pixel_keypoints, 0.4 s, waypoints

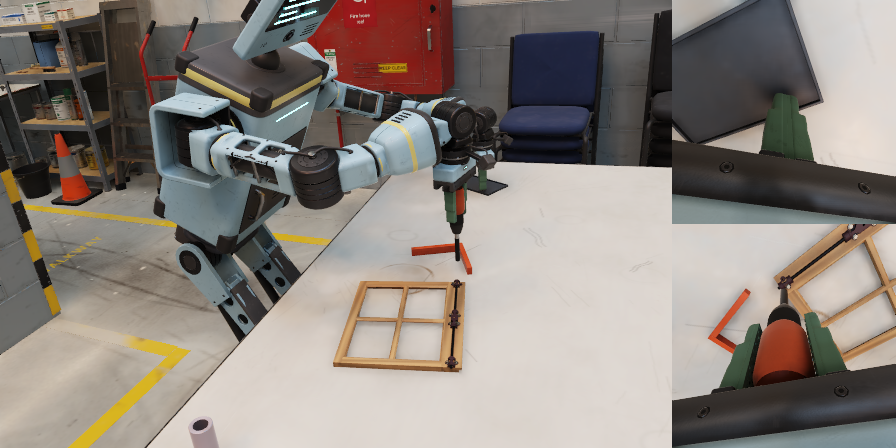R 263 -25 1319, 12 90 42, -58 40 -71, 38. L 456 -120 1881, 11 90 42, 2 42 -91, 0. Base. Camera 755, -11 -90 -42

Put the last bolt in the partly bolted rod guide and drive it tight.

R617404500620479490617484511 L644386500645444498644438502 B500500500
